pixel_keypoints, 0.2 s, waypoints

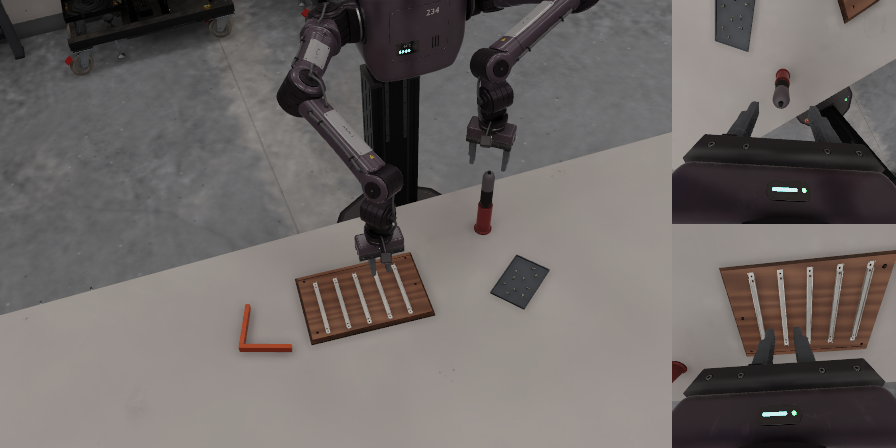R 110 110 1827, 7 66 75, -97 22 -10, 26. L 383 -156 1853, 8 66 75, -91 -25 32, 70. Base. Camera 2324, -7 -66 -75

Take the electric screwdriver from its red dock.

R542518500552561500534568500 L655357506638406504665416507 B500500500
